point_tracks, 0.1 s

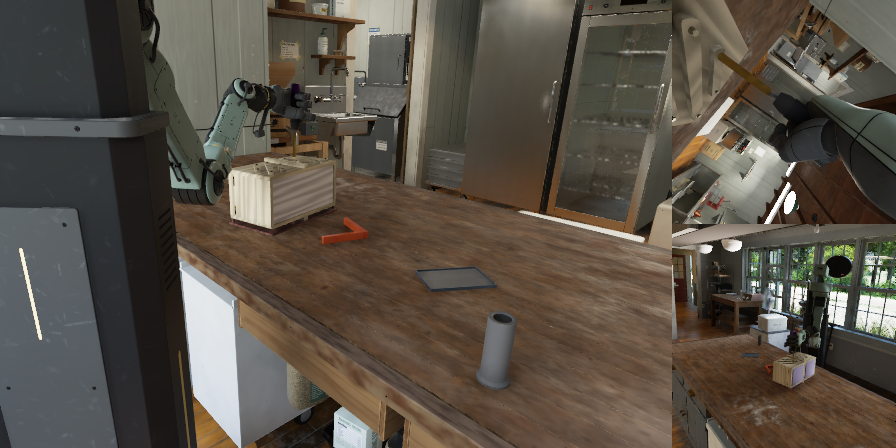R -49 -345 1356, 99 6 15, -13 -26 96, 0, tips 44 76 123, 27 50 77, 7 48 77, -13 45 71. Base. Camera 425, 2 -95 -32
0: (279.0, 105.4, 1.339)
1: (319.1, 109.3, 1.347)
2: (318.5, 109.2, 1.366)
3: (0.044, 0.076, 0.123)
4: (0.027, 0.050, 0.077)
5: (0.007, 0.048, 0.077)
6: (-0.013, 0.045, 0.071)
base: (0.000, 0.000, 0.000)

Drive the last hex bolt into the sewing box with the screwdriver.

0: (279.2, 107.7, 1.342)
1: (319.3, 110.9, 1.349)
2: (318.7, 110.8, 1.368)
3: (0.043, 0.078, 0.122)
4: (0.028, 0.057, 0.070)
5: (0.007, 0.051, 0.074)
6: (-0.013, 0.046, 0.068)
